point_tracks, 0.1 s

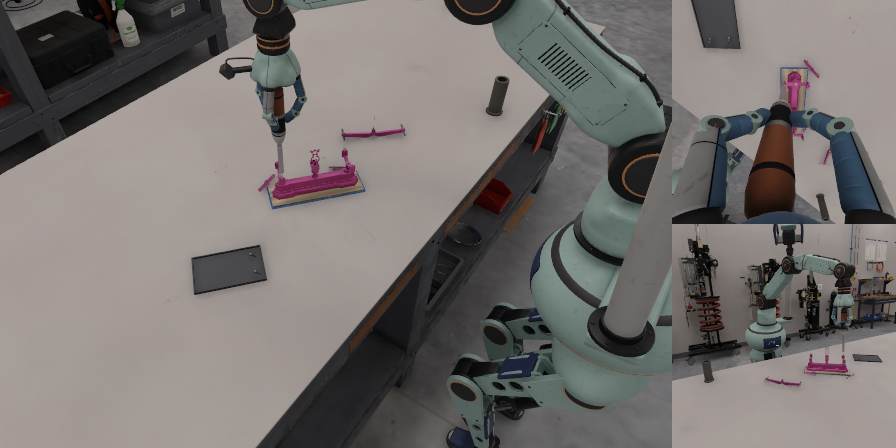R -116 -216 1023, -2 69 72, 25 -70 67, 22, tips 0 -25 145, 15 7 144, -14 6 144. Base. Camera 836, -1 -69 -73
0: (274.0, 61.9, 0.936)
1: (274.5, 122.3, 1.009)
2: (281.2, 110.9, 1.037)
3: (0.000, -0.025, 0.145)
4: (0.015, 0.007, 0.144)
5: (-0.014, 0.006, 0.144)
base: (0.000, 0.000, 0.000)

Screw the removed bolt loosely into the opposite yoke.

0: (274.3, 62.1, 0.936)
1: (274.2, 120.0, 1.014)
2: (282.0, 113.4, 1.031)
3: (0.000, 0.005, 0.128)
4: (-0.009, -0.012, 0.125)
5: (0.008, -0.013, 0.125)
